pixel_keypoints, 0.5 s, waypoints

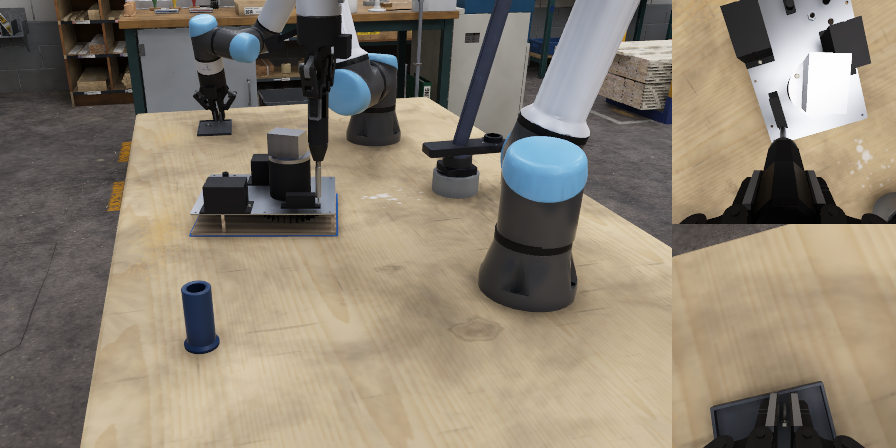R -350 -329 1881, 2 73 69, 100 3 -7, 8. L -30 -213 1111, -2 90 43, 28 -41 87, 34. Camera 510, 0 -91 -41

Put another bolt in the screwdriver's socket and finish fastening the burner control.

R376282500380335500386335501 L482217501485317497478326505
